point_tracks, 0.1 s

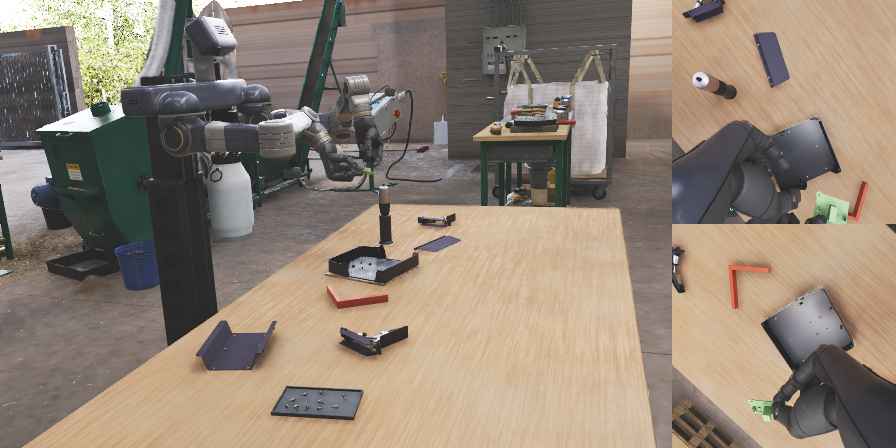R 65 -147 1833, 90 23 -38, -20 97 12, 0, tips 16 40 123, 17 50 125, 7 45 63, -10 43 56, -22 42 51. L 107 -191 1900, -10 79 -61, -46 -58 -67, 13, tips 15 -27 125, 15 -67 125, 6 -44 74, -10 -40 66, -21 -39 59. Base. Camera 580, -6 -97 -23
0: (320.4, 163.5, 1.878)
1: (358.6, 168.1, 1.832)
2: (357.2, 175.0, 1.834)
3: (0.016, 0.040, 0.123)
4: (0.017, 0.050, 0.125)
5: (0.007, 0.045, 0.063)
6: (-0.010, 0.043, 0.056)
7: (-0.022, 0.042, 0.051)
10: (373.8, 129.9, 1.974)
11: (368.7, 154.6, 1.889)
12: (373.4, 161.9, 1.911)
13: (0.015, -0.027, 0.125)
14: (0.015, -0.067, 0.125)
15: (0.006, -0.044, 0.074)
16: (-0.010, -0.040, 0.066)
17: (-0.021, -0.039, 0.059)
base: (0.000, 0.000, 0.000)

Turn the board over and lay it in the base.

0: (319.1, 161.4, 1.867)
1: (359.1, 167.9, 1.839)
2: (357.2, 174.7, 1.838)
3: (0.019, 0.050, 0.119)
4: (0.018, 0.043, 0.123)
5: (0.007, 0.044, 0.063)
6: (-0.011, 0.042, 0.056)
7: (-0.021, 0.041, 0.051)
10: (373.5, 130.2, 1.974)
11: (368.5, 154.8, 1.890)
12: (373.2, 162.1, 1.912)
15: (0.006, -0.043, 0.074)
